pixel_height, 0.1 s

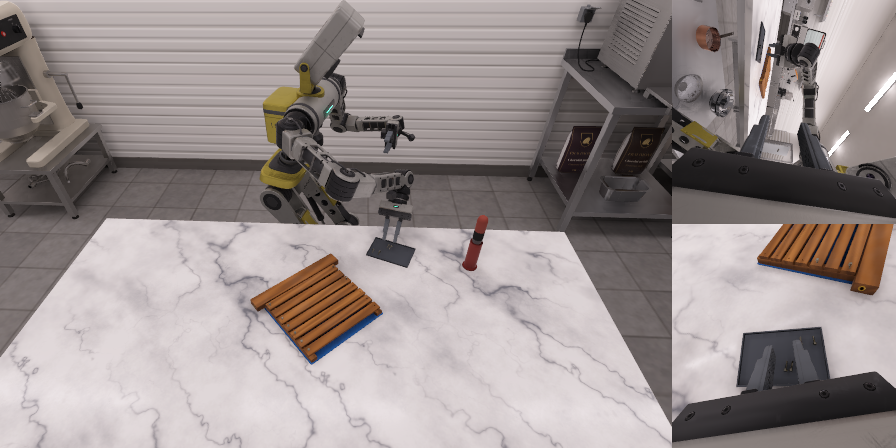R 171 932 1005, -23 70 -68, -96 -3 29, 26. L 200 847 1478, -32 -1 -95, 0 -100 1, 40. Base. Camera 987, -1 65 76, 100 1 0

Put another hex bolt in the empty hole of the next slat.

R391236053489524502500 L386144140 B500500500
